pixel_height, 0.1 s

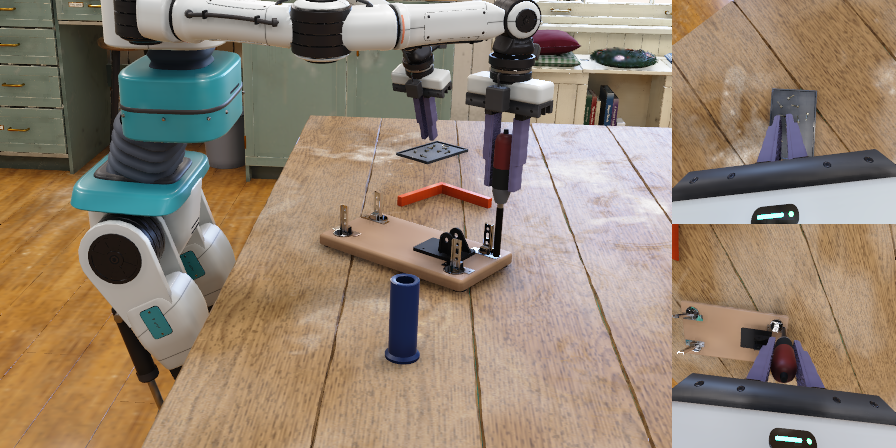R 272 463 1380, 1 100 0, 76 0 -65, 33. L 223 574 2054, 20 94 28, 83 0 -56, 9. Base. Camera 619, 0 36 93, 100 -1 0

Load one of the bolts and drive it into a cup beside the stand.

R502183151500501500467 L428132045500500500501 B500500500
